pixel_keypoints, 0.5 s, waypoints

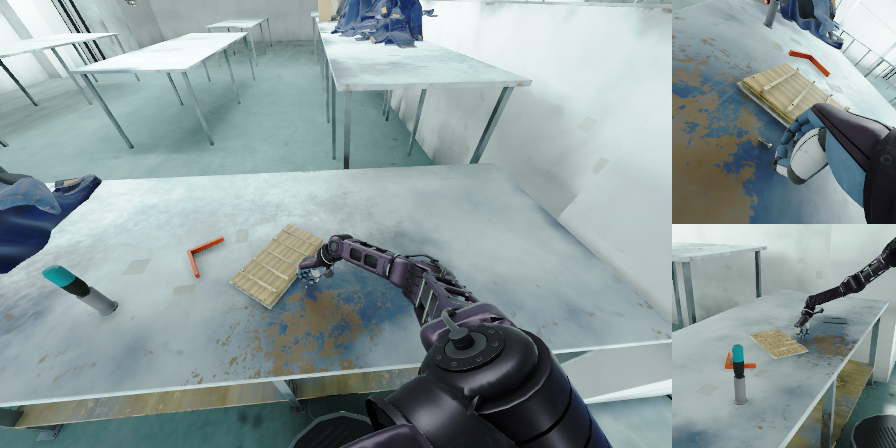R -92 193 768, -8 84 53, -94 -24 25, 0, tips 15 31 90, 15 48 91, 5 37 62, -8 34 55, -18 33 50. Base. Head -34 44. Camera 694, 0 -71 -70

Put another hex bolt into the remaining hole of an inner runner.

R471545500474589498467585502t500497501i499502501m500500501r500500501l500500501 B500500500
